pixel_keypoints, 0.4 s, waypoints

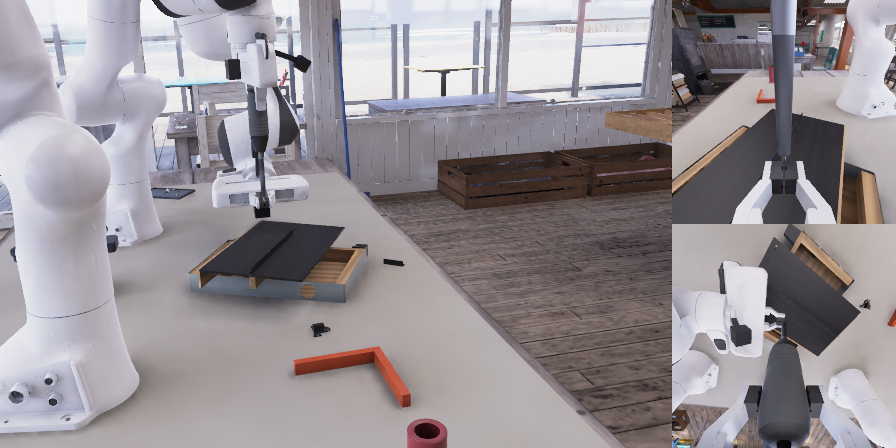R -150 -231 1177, 3 95 31, 35 28 -90, 38. L -146 -43 1250, 21 39 -89, -98 10 -19, 2. Camera 486, -4 -95 -31

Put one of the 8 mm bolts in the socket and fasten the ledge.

R415209497419307483421308512 L422438500421469500435467501
